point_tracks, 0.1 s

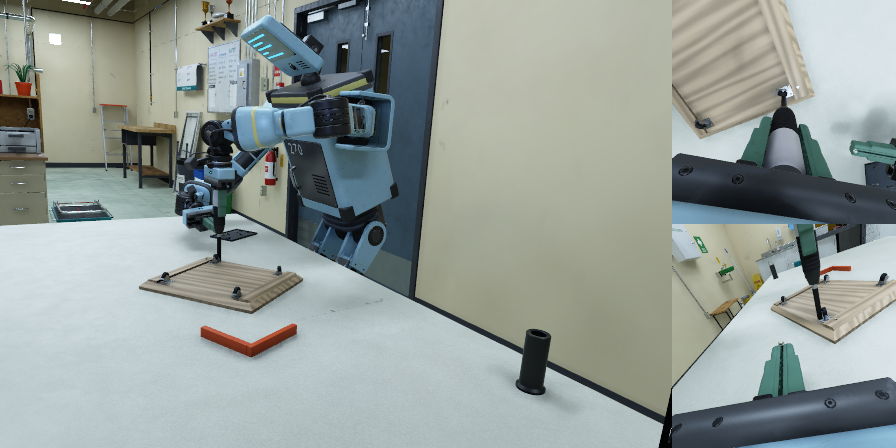R -368 13 1507, 65 39 -65, -74 18 -64, 2. L -318 -35 1331, -5 98 20, -55 -19 81, 31. Base. Camera 419, 6 -98 -20
0: (197.5, 212.8, 1.585)
1: (218.9, 226.6, 1.514)
2: (212.6, 227.9, 1.500)
10: (218.1, 166.0, 1.306)
11: (214.9, 208.6, 1.352)
12: (221.6, 211.8, 1.310)
base: (0.000, 0.000, 0.000)

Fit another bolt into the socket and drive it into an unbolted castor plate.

0: (196.5, 214.2, 1.580)
1: (217.9, 227.0, 1.507)
2: (212.0, 227.8, 1.494)
10: (218.3, 169.7, 1.309)
11: (216.9, 213.0, 1.341)
12: (219.5, 214.4, 1.325)
